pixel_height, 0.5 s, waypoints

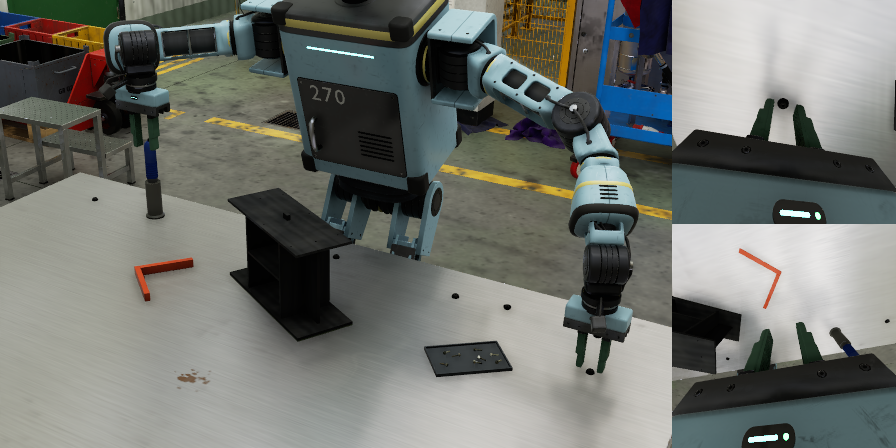R -407 670 1839, 0 100 0, -87 0 50, 34. L 484 945 1411, 0 100 0, -87 0 50, 28. Base. Camera 966, 0 42 91, 100 -1 0

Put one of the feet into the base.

R145141296 L590367010500500500500
